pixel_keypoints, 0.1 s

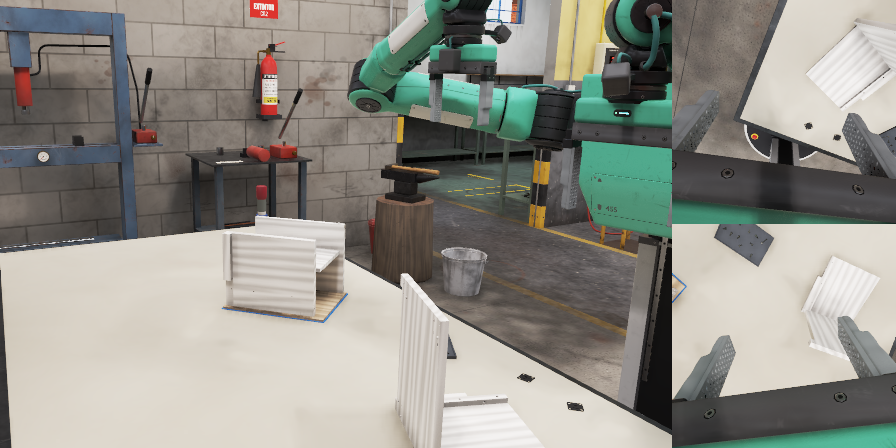R 215 -188 1077, -1 97 24, 67 19 -72, 92. L 326 -20 706, -2 97 24, -68 -18 71, 110. Base. Camera 559, 2 -97 -24

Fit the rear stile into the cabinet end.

R624242486603346482637353496 L794314500 B500500500
